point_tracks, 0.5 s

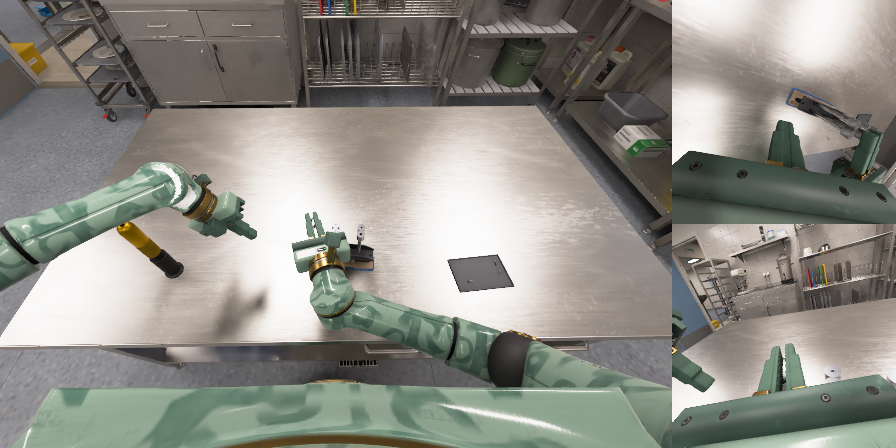R -55 -12 604, -26 -72 64, 97 -22 14, 6. L -203 23 630, 50 45 74, 86 -37 -36, 0. Base. Head 0 55. Camera 1431, 0 -57 -82
0: (323.0, 260.8, 0.528)
1: (305.4, 219.2, 0.603)
2: (316.6, 216.7, 0.606)
10: (206.4, 207.7, 0.541)
11: (252.9, 231.1, 0.626)
12: (246.7, 234.1, 0.634)
base: (0.000, 0.000, 0.000)
head: (0.000, 0.958)

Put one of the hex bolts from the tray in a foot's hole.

0: (322.1, 259.2, 0.527)
1: (306.5, 219.5, 0.608)
2: (315.0, 217.6, 0.610)
10: (206.3, 207.7, 0.541)
11: (252.9, 231.1, 0.626)
12: (246.6, 234.1, 0.634)
